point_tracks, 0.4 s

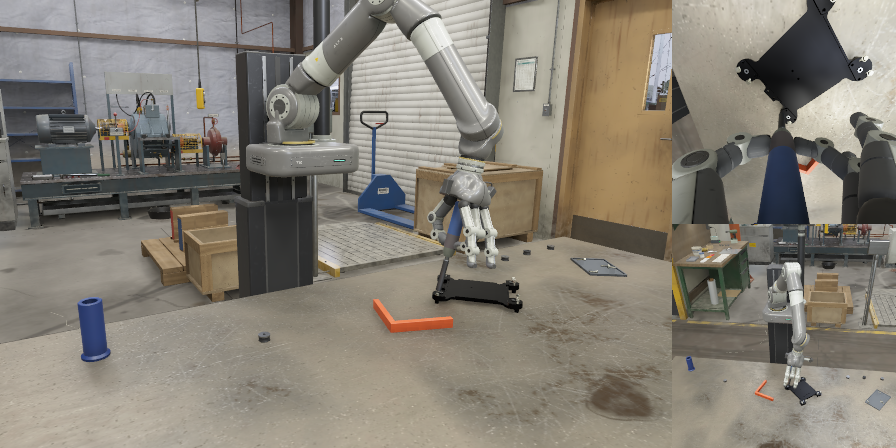R 265 53 1125, -19 97 17, 51 25 -82, 22, tips 0 -26 157, 30 95 177, 0 20 159, -30 95 176. Base. Camera 426, 0 -98 -22
0: (462.4, 195.0, 1.105)
1: (443.8, 243.4, 1.143)
2: (456.8, 248.6, 1.108)
3: (0.000, -0.026, 0.157)
4: (0.030, 0.095, 0.177)
5: (0.000, 0.020, 0.159)
6: (-0.030, 0.095, 0.176)
base: (0.000, 0.000, 0.000)

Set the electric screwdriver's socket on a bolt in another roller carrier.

0: (480.6, 201.1, 1.120)
1: (455.2, 246.9, 1.144)
2: (463.6, 251.1, 1.122)
3: (0.000, -0.011, 0.150)
5: (0.000, -0.005, 0.145)
